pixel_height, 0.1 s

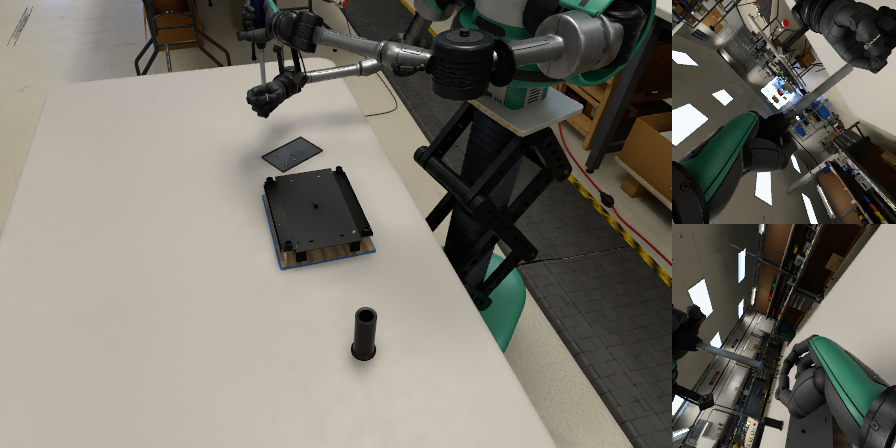R -161 608 1086, 31 -26 -91, -93 11 -35, 0, tips 18 40 106, 20 53 107, 7 45 63, -10 43 56, -22 42 51. L -226 431 1095, -98 7 17, -17 -13 -98, 0, tips 35 -64 103, 20 -38 67, 6 -37 67, -10 -33 63, -22 -32 60. Base. Camera 819, 0 68 73, 100 -1 0

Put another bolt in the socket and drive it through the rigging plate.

R266098219493499505500t500504498i501495497m500500500r500500500l501499501 L231025389500500500500t500499499i500493492m500491492r498490490l500490487 B500500500
